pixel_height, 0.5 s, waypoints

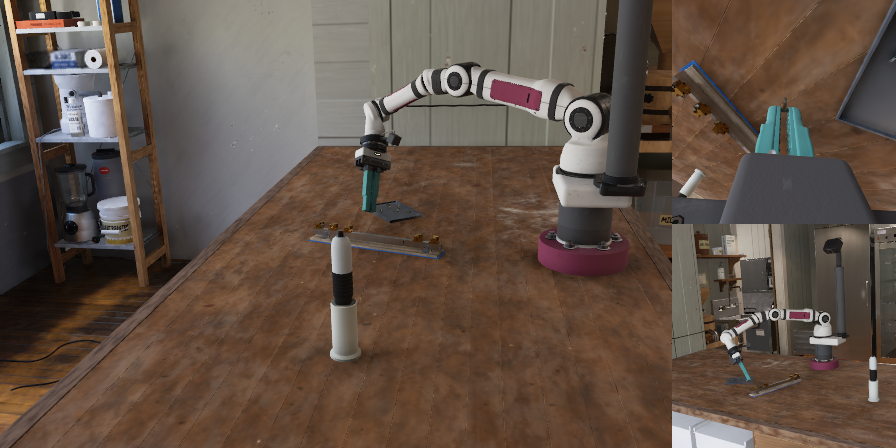R 61 471 1577, -12 85 -51, 86 34 37, 6. Camera 516, -1 31 95, 100 4 0

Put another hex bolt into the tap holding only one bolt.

R354205069446529501498
